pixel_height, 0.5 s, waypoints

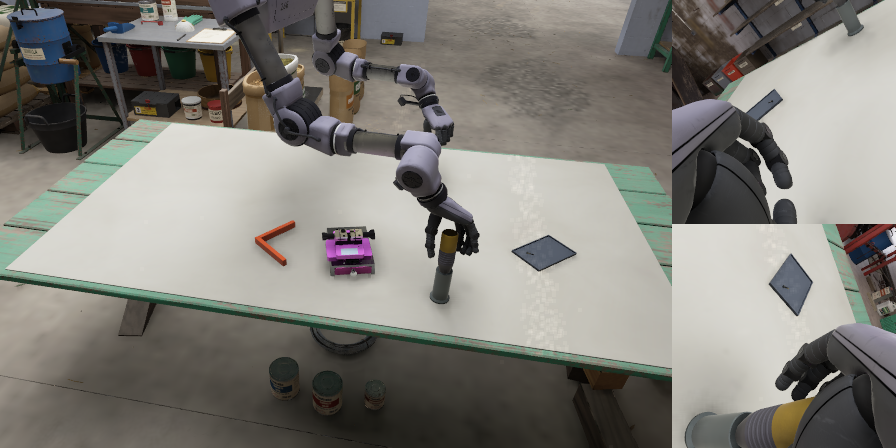R 262 687 874, 0 95 -32, 91 13 39, 66, tips 15 7 124, 24 87 126, 5 87 125, -14 87 122, -36 87 110. L 327 704 1416, 7 98 -16, -41 17 90, 1, tips 16 -35 108, 22 -58 110, 5 -43 74, -11 -40 66, -27 -38 59. Base. Camera 827, 1 58 82, 100 -1 0

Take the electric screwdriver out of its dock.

R452215235500500500501t500500501i500499501m500500500r500500500l500500500 L434149123500500500501t500500500i500500500m500500500r500500500l500500500 B500500500
